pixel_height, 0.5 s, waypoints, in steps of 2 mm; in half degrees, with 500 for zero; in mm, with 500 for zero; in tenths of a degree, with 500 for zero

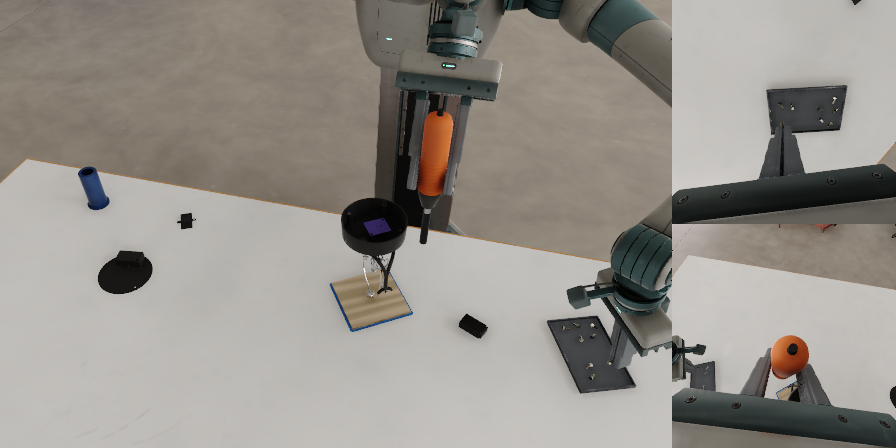R 124 497 612, -14 82 -55, -97 0 25, 36. L 459 812 546, 21 98 6, -21 -1 98, 2. Base. Camera 1626, 0 68 73, 100 1 0

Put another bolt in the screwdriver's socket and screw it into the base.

R429181565500500500490 L551315442501513565498 B500500500
